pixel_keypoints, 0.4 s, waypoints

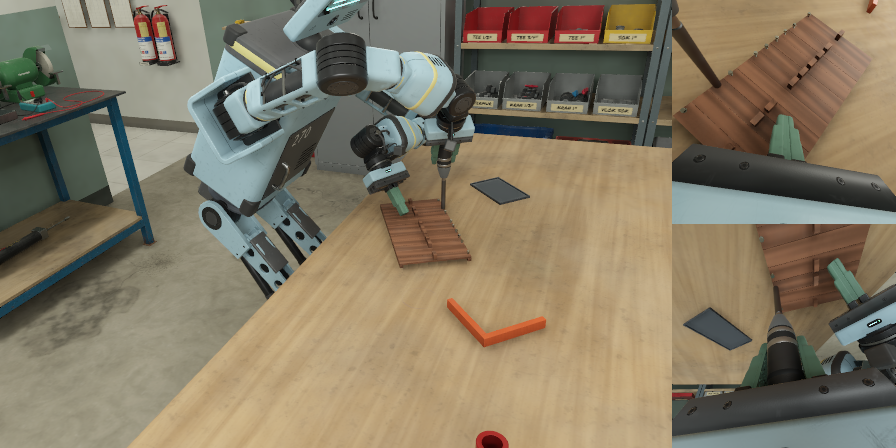R 273 -169 1383, 3 57 82, -99 10 -3, 36. L 174 -36 1420, 44 88 -17, -83 32 -46, 0. Base. Camera 674, -7 -88 -47

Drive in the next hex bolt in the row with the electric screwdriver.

R612345497609395497602396498 L545421501562483502568479502 B500501500
